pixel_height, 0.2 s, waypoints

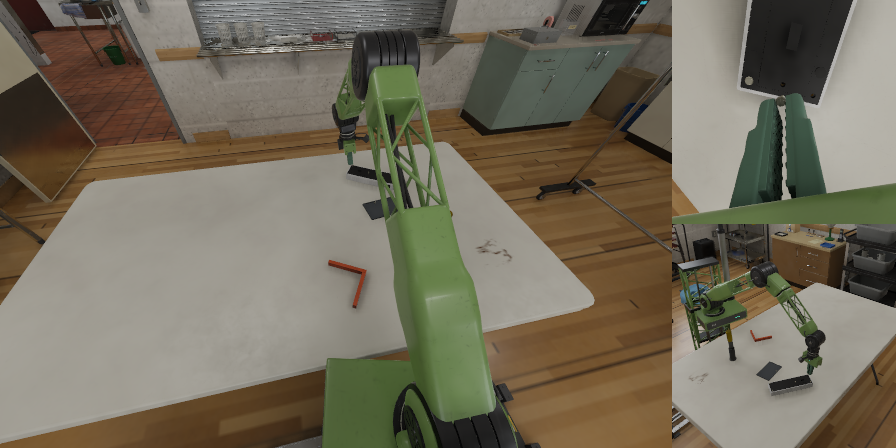R 67 682 989, 13 99 2, 11 0 -99, 6. Base. Head 2 48. Camera 747, 0 74 67, 100 0 0

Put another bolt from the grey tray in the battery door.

R350165052500499500494 B500500500
